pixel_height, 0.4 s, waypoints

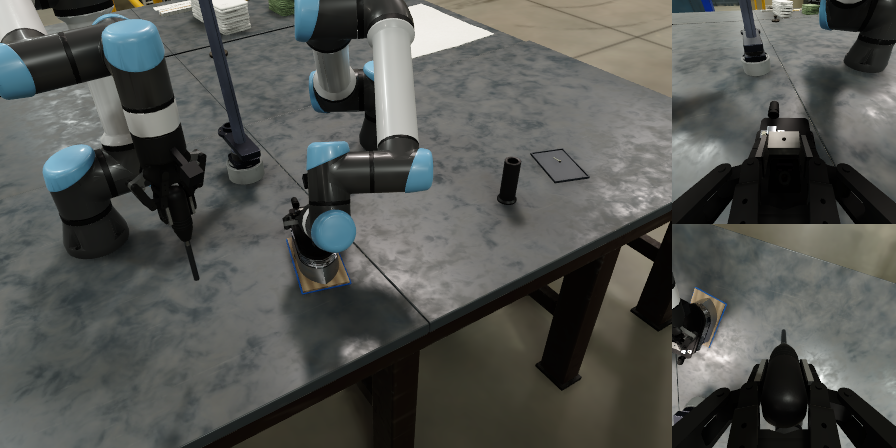R -293 549 760, 0 100 -1, -72 -1 -70, 35. L -100 762 1006, -23 49 84, 96 0 26, 34. Camera 865, -3 62 78, 100 5 0

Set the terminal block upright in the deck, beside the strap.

R176205317499500500465 L308215097501501500490
